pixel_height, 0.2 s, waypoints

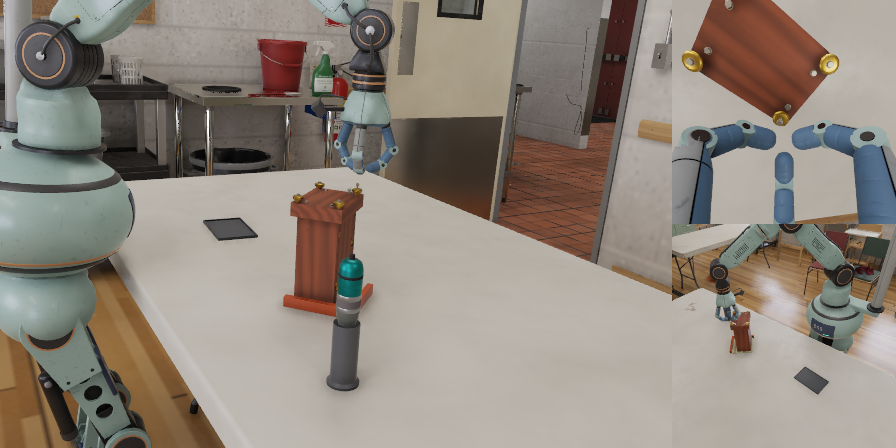R 63 257 1168, -1 100 1, 22 -1 97, 18, tips 0 -17 132, 15 8 133, -14 9 133. Base. Camera 494, 2 29 96, 100 -6 0

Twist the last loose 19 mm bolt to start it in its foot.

R359178225500500500501t500500500i500500500m500500500
